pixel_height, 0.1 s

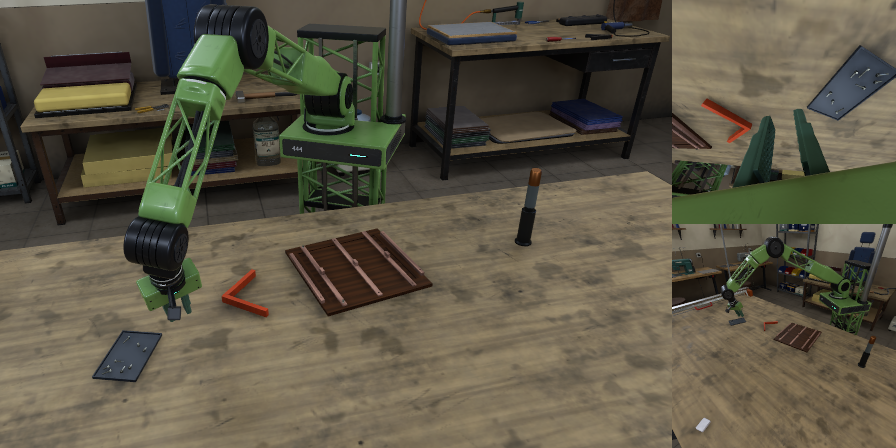R -337 760 935, -5 94 33, -84 14 -53, 26. Base. Camera 874, 0 50 87, 100 1 0

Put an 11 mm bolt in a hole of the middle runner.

R174312114510468493500
